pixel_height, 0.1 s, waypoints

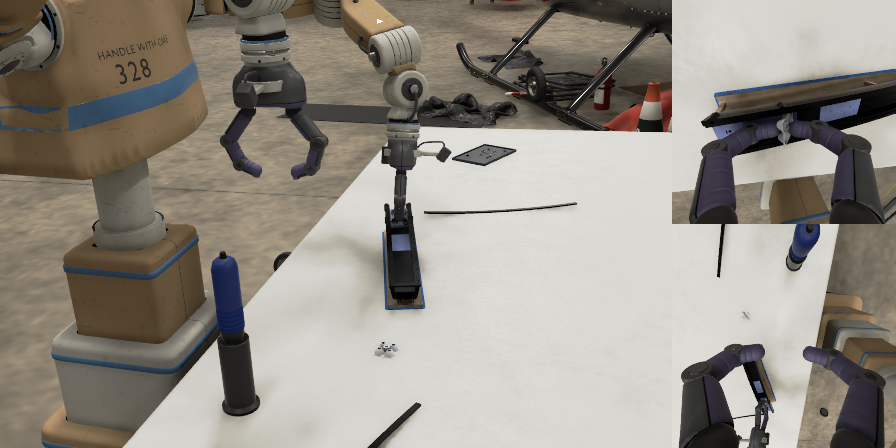R -93 295 914, 0 100 1, -96 0 29, 40, tips 0 -29 130, 0 28 131. L 86 503 1271, -9 97 -22, -7 -23 -97, 9, tips 0 14 130, 0 -12 130. Base. Camera 558, -2 37 93, 100 6 0

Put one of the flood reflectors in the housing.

R276177263499501501501t500500500i500500500 L398219055500502500514t500509500i500491500 B500499500
